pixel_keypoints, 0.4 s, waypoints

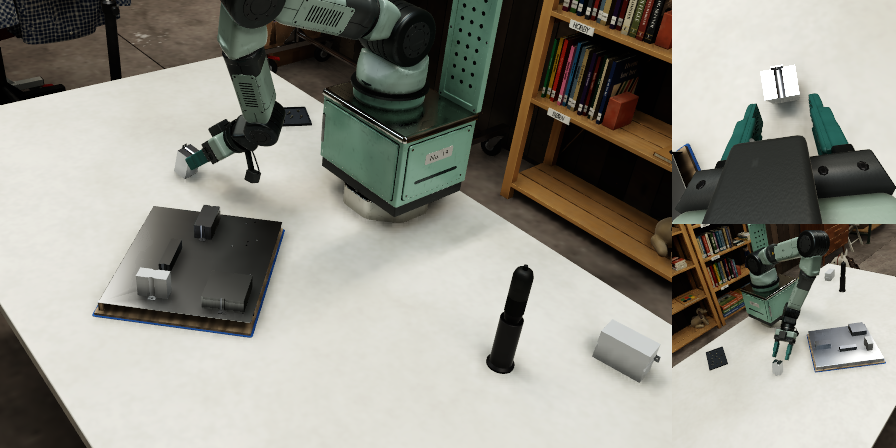R -293 -147 1699, -67 25 70, 56 -44 70, 55. Camera 1687, 7 -82 -57

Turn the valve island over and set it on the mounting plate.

R389380514347415513370395513
